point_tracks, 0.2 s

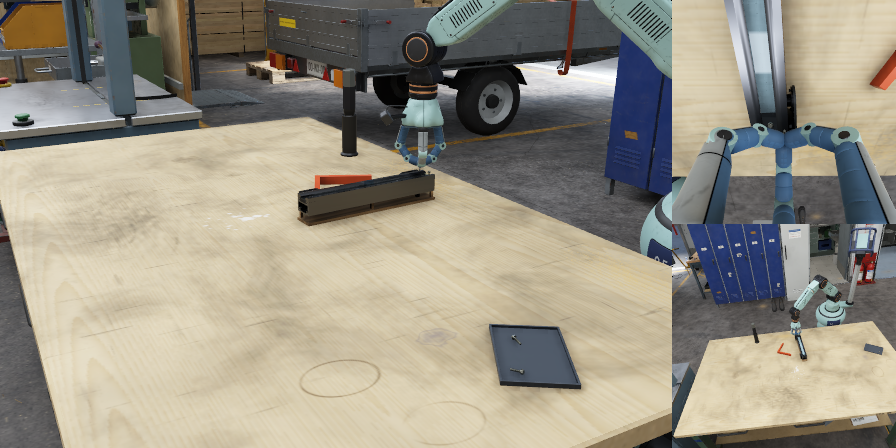R 183 -126 1572, 0 94 34, 5 -34 94, 0, tips 0 -8 132, 8 4 132, -7 4 131. Base. Camera 489, -1 -94 -34
0: (421.5, 110.2, 1.530)
1: (419.8, 166.3, 1.562)
2: (419.2, 163.8, 1.581)
3: (0.000, -0.008, 0.132)
4: (0.008, 0.004, 0.132)
5: (-0.007, 0.004, 0.131)
base: (0.000, 0.000, 0.000)

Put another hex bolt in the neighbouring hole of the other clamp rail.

0: (421.9, 111.1, 1.531)
1: (420.2, 167.2, 1.563)
2: (419.6, 164.7, 1.581)
3: (0.000, -0.005, 0.130)
4: (0.004, 0.002, 0.128)
5: (-0.006, 0.003, 0.132)
